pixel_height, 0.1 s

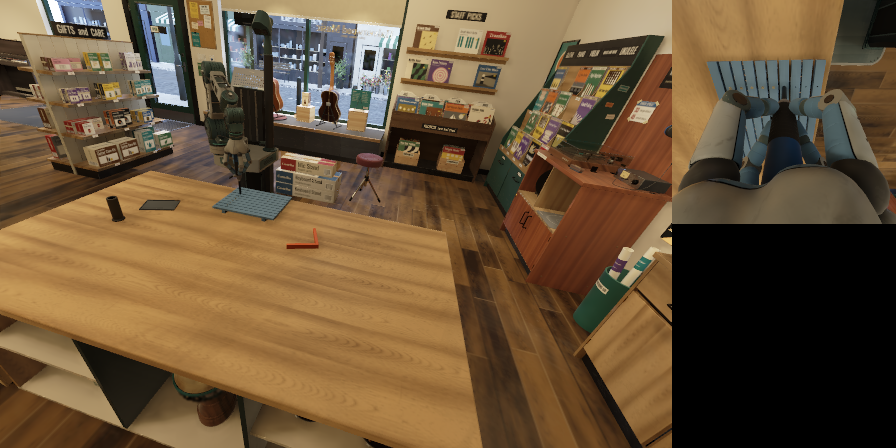R -434 534 1335, -1 100 2, 85 0 53, 25, tips 0 -22 156, 23 0 155, 0 22 156, -21 0 156. Base. Camera 695, 5 51 86, 99 -10 0

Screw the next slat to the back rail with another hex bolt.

R237170158500500500485t499516492i475497485m493477488r528497483 B500500500
